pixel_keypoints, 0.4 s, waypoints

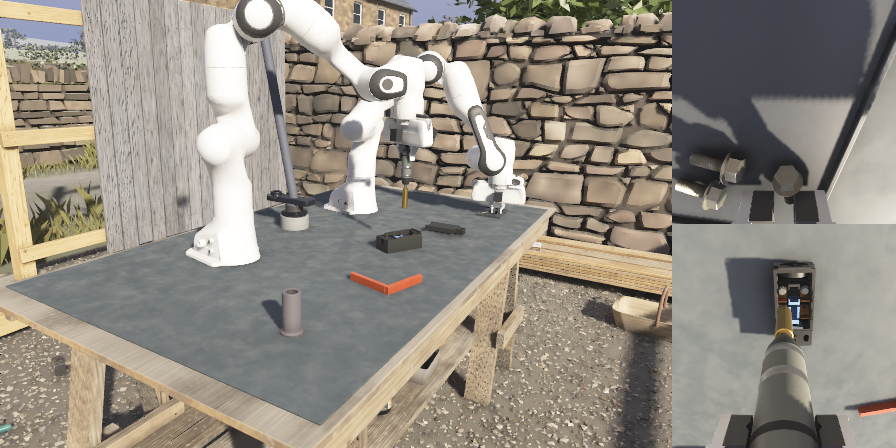R 214 -208 1537, 0 97 26, 48 23 -84, 31. L 632 -54 1995, -2 96 27, 94 11 -31, 10. Camera 490, 2 -96 -27

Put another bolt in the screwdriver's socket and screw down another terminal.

R571336500567396492571397508 L662435501663481500652479502
